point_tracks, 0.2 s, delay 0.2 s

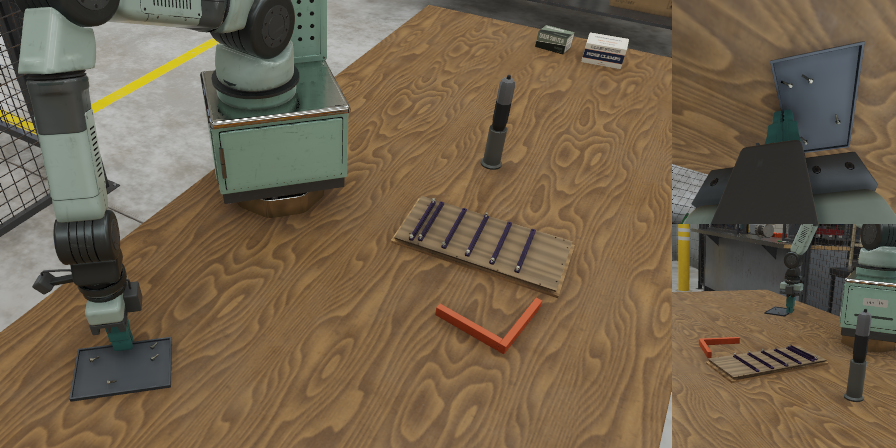R -345 188 1003, -1 76 65, 18 64 -75, 3. Camera 809, 1 -76 -65
0: (104.3, 287.8, 0.925)
1: (122.1, 333.8, 1.012)
2: (121.0, 344.8, 0.995)

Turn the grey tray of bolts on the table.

0: (105.7, 287.9, 0.925)
1: (123.5, 334.4, 1.011)
2: (122.1, 344.2, 0.996)
